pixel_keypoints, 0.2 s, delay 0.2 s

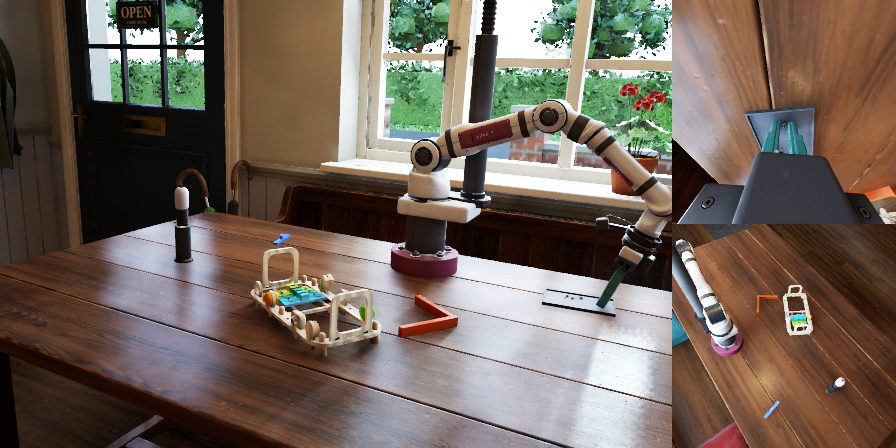R 581 166 1274, -30 85 43, -60 18 -78, 11. Camera 471, 3 -97 -24

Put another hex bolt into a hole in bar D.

R793544500766610498763614502
